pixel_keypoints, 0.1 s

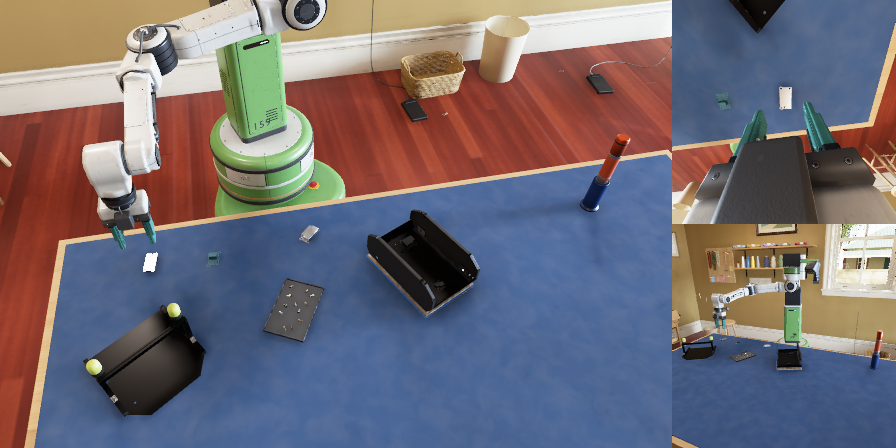R -444 32 1211, 0 67 74, -97 17 -15, 54. Base. Camera 1819, 0 -66 -75

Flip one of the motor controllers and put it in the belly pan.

R289455525317517510289523512
